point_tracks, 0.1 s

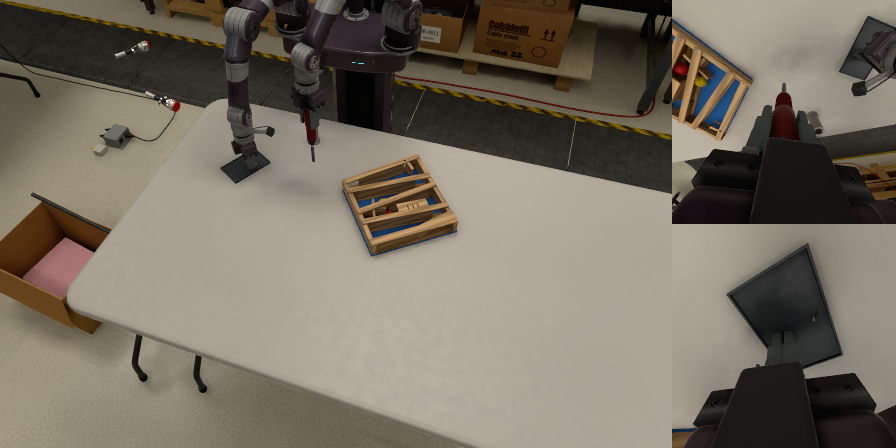R -296 -207 1910, 4 62 78, -40 -71 58, 3. L -80 -313 1668, 2 63 78, -72 -53 45, 34. Base. Camera 1372, -4 -62 -78
0: (243.9, 138.0, 1.816)
1: (250.9, 165.7, 1.903)
2: (248.8, 161.4, 1.917)
10: (306.5, 87.5, 1.575)
11: (302.6, 116.0, 1.680)
12: (315.1, 124.0, 1.656)
base: (0.000, 0.000, 0.000)

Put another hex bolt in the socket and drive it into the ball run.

0: (244.2, 138.2, 1.818)
1: (251.0, 165.6, 1.906)
2: (249.2, 161.9, 1.918)
10: (306.4, 87.3, 1.574)
11: (303.5, 116.6, 1.677)
12: (313.8, 123.1, 1.657)
